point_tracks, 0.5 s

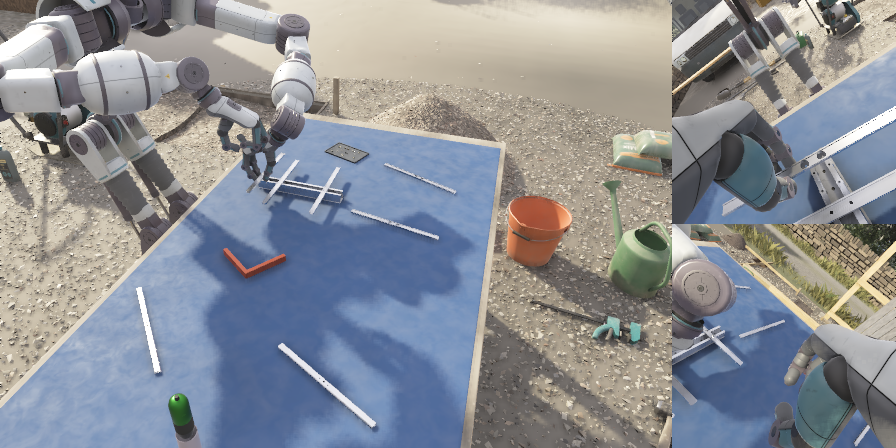R -251 -198 1419, -2 80 59, 100 5 -4, 14, tips 24 34 134, 26 82 135, 9 54 93. L -254 -164 1736, -2 81 59, 95 19 -24, 10, tips 22 -42 153, 34 -72 155, 9 -72 155. Base. Camera 968, 2 -81 -59
0: (240.1, 111.0, 1.347)
1: (238.1, 151.3, 1.419)
2: (250.2, 151.8, 1.418)
3: (0.024, 0.034, 0.134)
4: (0.026, 0.082, 0.135)
5: (0.009, 0.054, 0.093)
10: (257.4, 142.6, 1.665)
11: (264.0, 175.3, 1.732)
12: (256.0, 173.8, 1.739)
13: (0.022, -0.042, 0.153)
14: (0.034, -0.072, 0.155)
15: (0.009, -0.072, 0.155)
base: (0.000, 0.000, 0.000)

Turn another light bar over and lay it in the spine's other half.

4: (0.026, 0.081, 0.135)
5: (0.009, 0.055, 0.093)
10: (257.5, 145.6, 1.669)
11: (262.8, 177.5, 1.739)
12: (257.4, 176.4, 1.744)
13: (0.024, -0.057, 0.149)
14: (0.033, -0.064, 0.153)
15: (0.008, -0.066, 0.152)
